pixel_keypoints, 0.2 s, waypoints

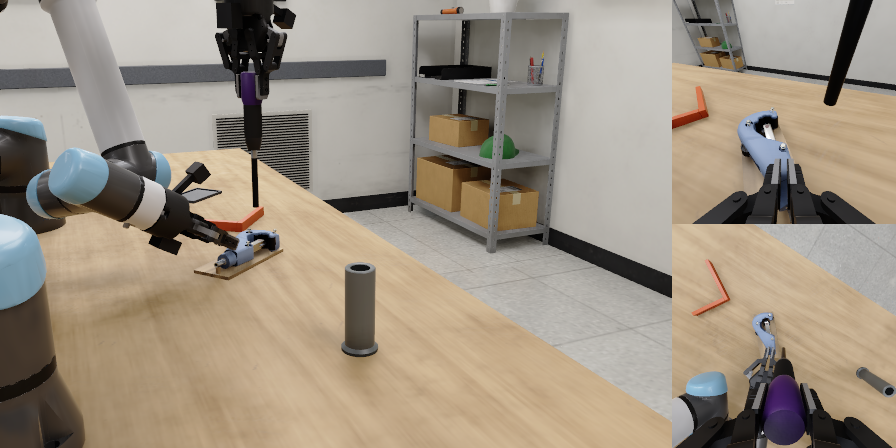R -133 -223 1047, 0 96 27, 79 16 -59, 34. L -189 26 1118, 63 34 70, 68 21 -71, 6. Camera 1163, 0 -96 -29

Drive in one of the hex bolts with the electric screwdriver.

R403210529401324519410325538 L331485500393526499383520502
